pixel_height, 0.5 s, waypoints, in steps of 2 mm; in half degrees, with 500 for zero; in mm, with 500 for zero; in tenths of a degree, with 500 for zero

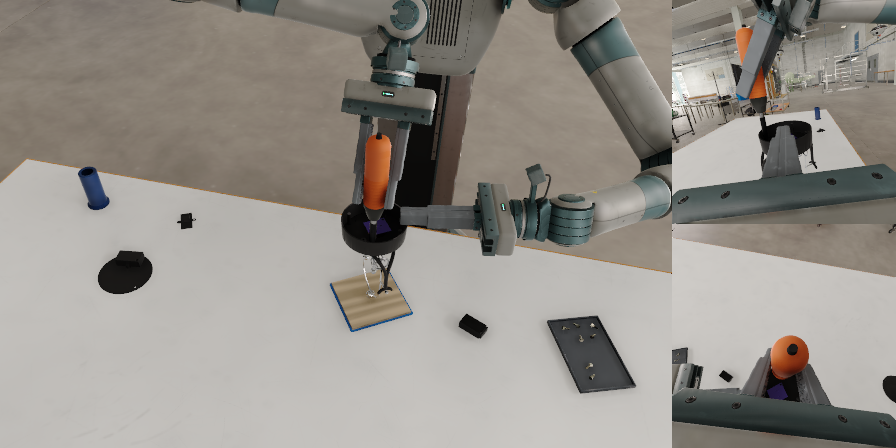R 53 567 663, -15 82 -55, -97 -1 26, 36. L 114 649 713, -100 3 8, 8 0 100, 0. Base. Camera 1626, 0 68 73, 100 1 0

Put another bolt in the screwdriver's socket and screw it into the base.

R373199528500500499490 L406215488500500500500
